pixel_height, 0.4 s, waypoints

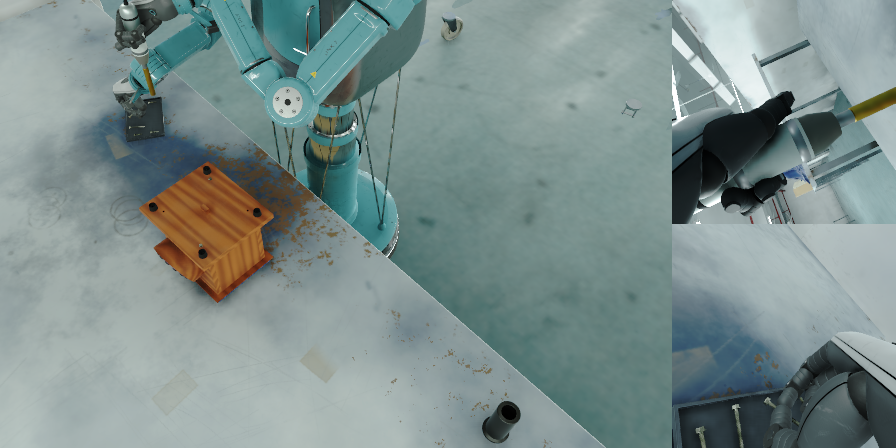R -515 1021 1103, -3 100 2, -81 -4 58, 0, tips 18 40 106, 19 53 107, 7 44 68. L -391 662 876, -31 35 -88, 95 6 -31, 0, tips 65 -96 79, 21 -30 75, 5 -30 61. Base. Camera 1042, 1 80 59, 100 -1 0

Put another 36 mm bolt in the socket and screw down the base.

R133112030499497499500t500502499i501497498m500500501 L122054380500500500500t499500500i501500492m500495495 B500500500
